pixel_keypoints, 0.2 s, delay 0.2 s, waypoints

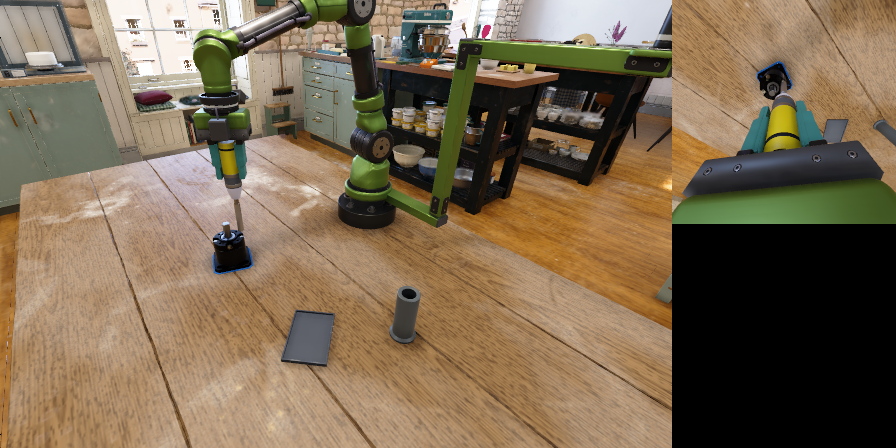R -215 -108 690, -1 86 51, 100 -2 6, 34. Camera 494, 1 -85 -52

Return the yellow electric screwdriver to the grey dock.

R385314475390406479401407476
